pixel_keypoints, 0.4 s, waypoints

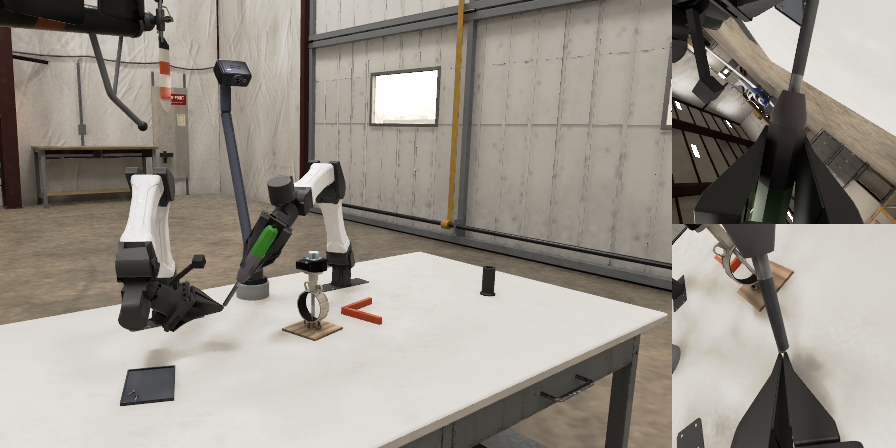R -269 190 1261, 72 49 50, 26 47 -84, 1. L -193 93 1229, -27 49 -83, 84 55 5, 30. Camera 511, 2 -99 -17

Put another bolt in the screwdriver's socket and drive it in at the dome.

R336590499382621497382626502 L433520500420568500406554500
